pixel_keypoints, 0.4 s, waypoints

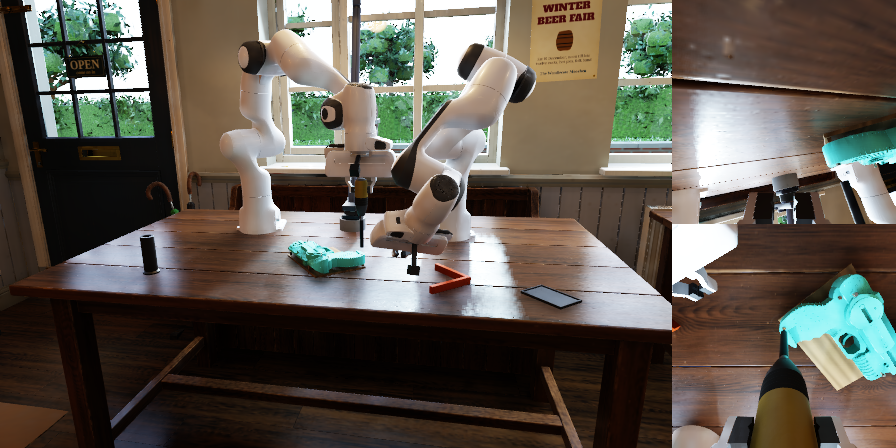R 71 -101 1317, 3 96 26, -98 -3 21, 36. L 175 80 1269, -25 58 77, -97 -13 -21, 12. Camera 474, -2 -97 -25

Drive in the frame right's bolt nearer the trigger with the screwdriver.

R522380498531444499514443498 L580504500
